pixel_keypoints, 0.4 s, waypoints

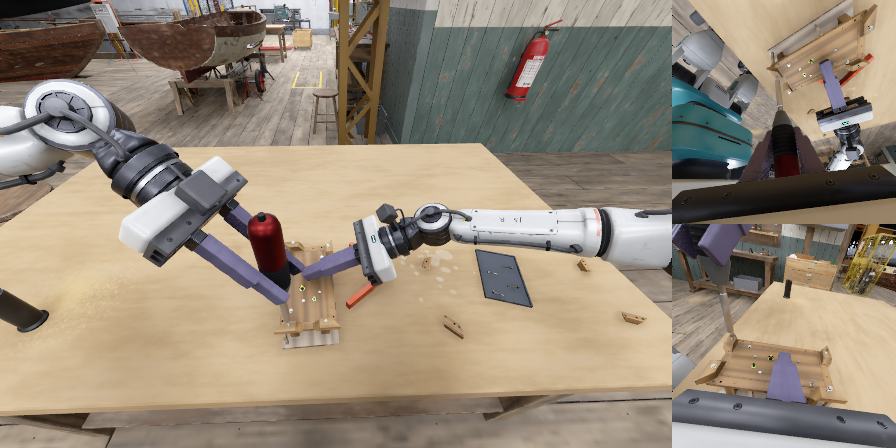R -54 101 494, -89 39 26, -9 -68 72, 0. L -67 73 315, 68 66 31, 31 -65 70, 36. Base. Camera 1258, 0 -73 -68

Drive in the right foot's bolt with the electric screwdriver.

R526544506473582502473566511 L374491512453571472446591550 B500500500
